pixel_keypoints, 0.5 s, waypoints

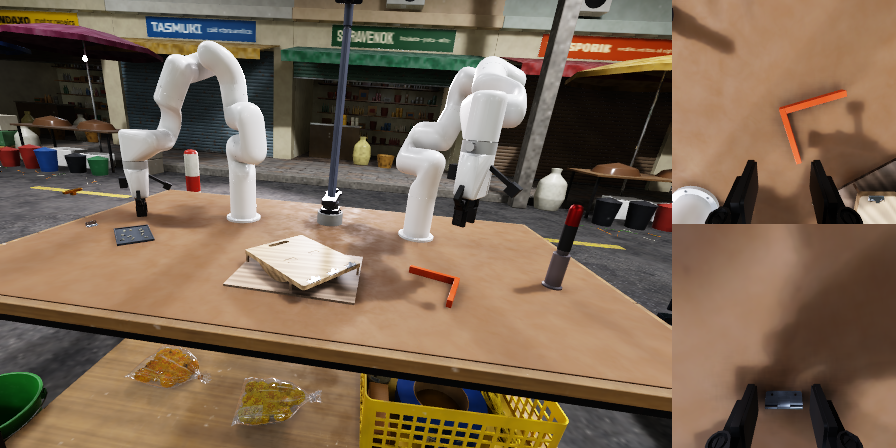R -722 -58 1160, -6 95 32, 46 31 -83, 46. L 317 -22 768, -7 95 32, -70 18 -69, 46. Camera 391, 7 -95 -32

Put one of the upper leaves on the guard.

R302429501307474492306479510 L637412501621488500632482500
